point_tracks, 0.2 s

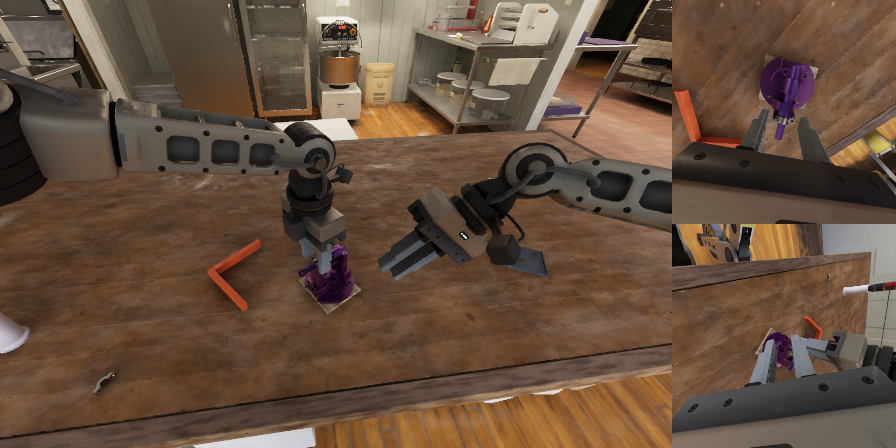R 85 63 405, -70 60 39, -70 -48 -52, 22. L -37 62 492, 1 76 65, 63 50 -59, 41. Base. Camera 475, 0 -76 -65
0: (463.3, 216.5, 0.358)
1: (400.1, 270.6, 0.416)
2: (383.6, 259.4, 0.394)
10: (310.2, 203.8, 0.414)
11: (325.0, 267.1, 0.474)
12: (305.1, 247.7, 0.511)
base: (0.000, 0.000, 0.000)

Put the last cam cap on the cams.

0: (463.2, 216.4, 0.358)
1: (400.1, 270.6, 0.416)
2: (383.6, 259.4, 0.394)
10: (301.6, 199.0, 0.400)
11: (318.2, 264.6, 0.461)
12: (297.7, 245.2, 0.496)
